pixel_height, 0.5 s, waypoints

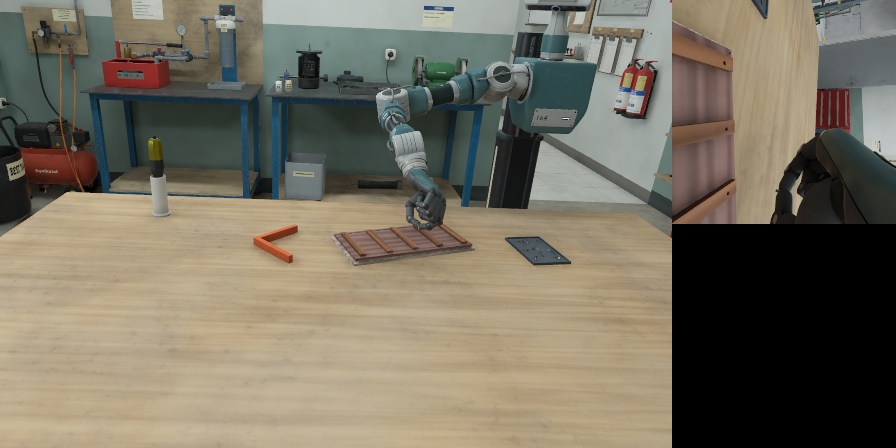R 209 454 1080, -38 75 -55, 81 -2 -59, 0, tips 17 40 106, 19 53 108, 7 43 71, -10 40 64, -21 40 58. Base. Camera 527, 2 38 92, 100 -4 0

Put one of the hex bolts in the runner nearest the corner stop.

R368238056470481521500t500501499i500499499m500500500r500501500l500500500 B500500500
